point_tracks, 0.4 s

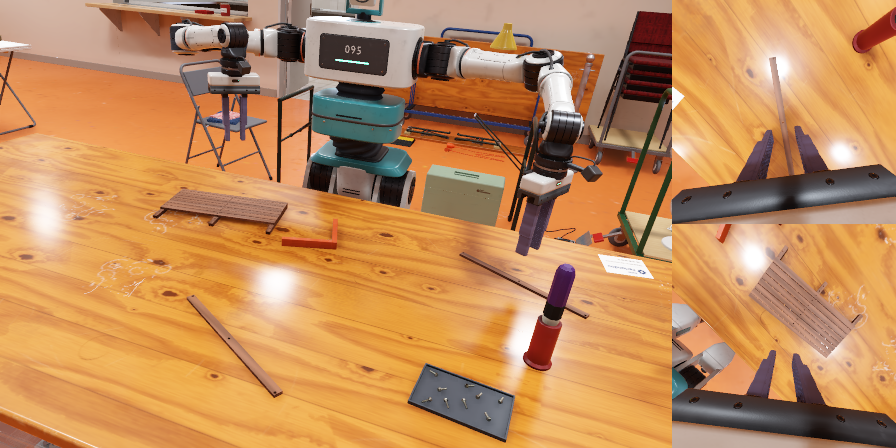R -278 -243 1339, -7 90 44, -93 9 -34, 30. L 413 47 1043, -7 90 44, -76 24 -61, 40. Base. Camera 570, 7 -89 -44
0: (233.2, 90.4, 1.287)
1: (243.1, 134.4, 1.348)
2: (224.9, 134.9, 1.331)
10: (542.2, 193.2, 0.990)
11: (520.3, 248.5, 1.025)
12: (534.7, 241.2, 1.061)
base: (0.000, 0.000, 0.000)

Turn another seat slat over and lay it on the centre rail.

0: (233.3, 90.4, 1.287)
1: (243.2, 134.4, 1.348)
2: (225.0, 134.9, 1.331)
10: (541.2, 196.8, 0.995)
11: (520.3, 251.5, 1.031)
12: (533.1, 244.7, 1.064)
